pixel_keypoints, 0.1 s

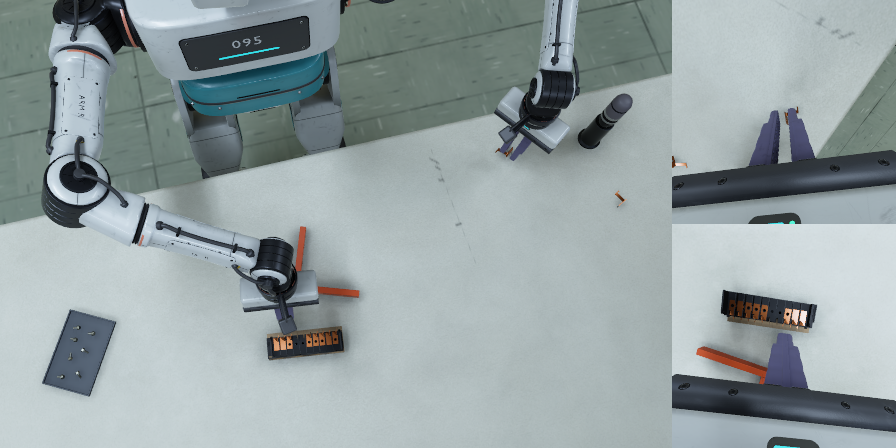R -93 182 1219, 2 48 88, -99 11 -3, 0. L 362 -153 1326, -1 28 96, -76 -63 18, 14. Base. Camera 1278, 1 -28 -96

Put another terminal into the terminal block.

L692347508668377508681392508 B500500500
